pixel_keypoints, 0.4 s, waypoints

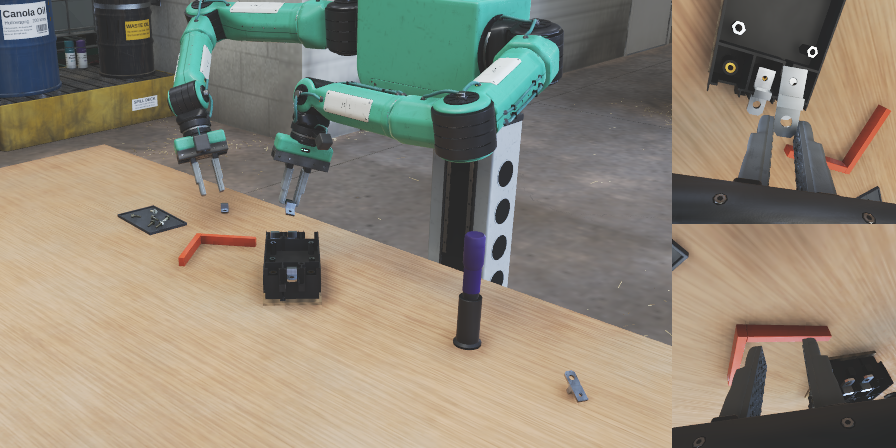R -274 -79 1882, 27 96 -10, 94 -24 25, 30. L -93 -51 1705, -27 93 24, -94 -21 -26, 17. Camera 1479, 1 -93 -37

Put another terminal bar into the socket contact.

R376368516373448534395444532 L485397532467482521477484517
